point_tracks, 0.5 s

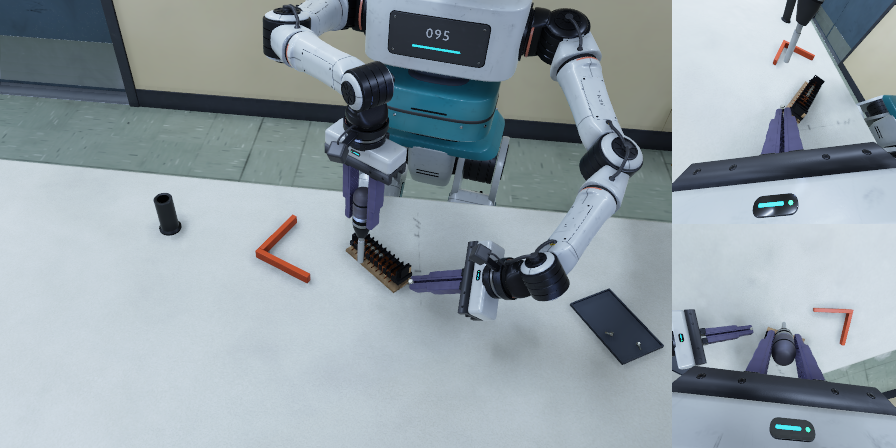R 45 -16 1074, 0 71 71, -77 -45 45, 35. L 155 112 1156, -66 12 74, 21 -92 33, 3. Base. Camera 961, 0 -71 -70
0: (363.4, 160.1, 0.990)
1: (373.8, 221.1, 1.062)
2: (348.6, 207.0, 1.087)
10: (470.5, 279.9, 1.066)
11: (418.8, 277.3, 1.159)
12: (416.8, 288.9, 1.152)
base: (0.000, 0.000, 0.000)

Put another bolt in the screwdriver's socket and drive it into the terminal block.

0: (363.4, 159.6, 0.989)
1: (371.6, 219.4, 1.064)
2: (350.9, 207.8, 1.084)
10: (427.3, 281.7, 1.079)
11: (378.6, 274.7, 1.170)
12: (373.0, 281.7, 1.159)
